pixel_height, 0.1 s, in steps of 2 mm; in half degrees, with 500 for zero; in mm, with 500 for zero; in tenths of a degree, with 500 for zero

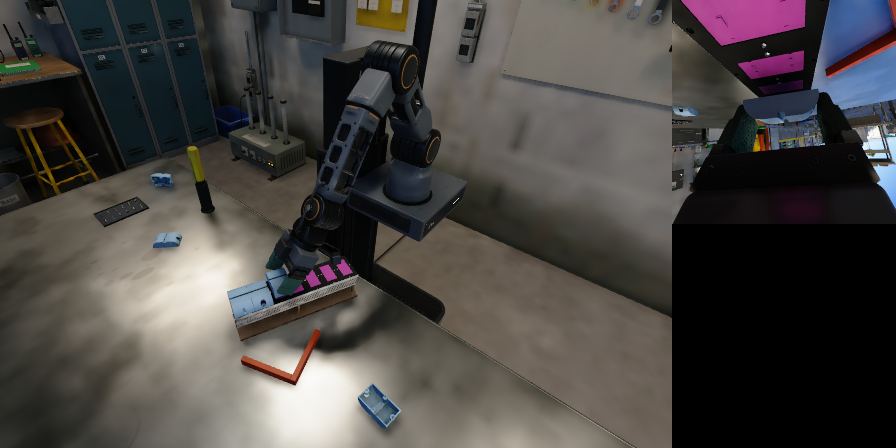R -119 592 550, -52 82 -26, 44 0 -90, 74. Base. Camera 1476, 1 62 79, 100 -2 0

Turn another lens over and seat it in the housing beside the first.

R279279437500500500485 B500500500
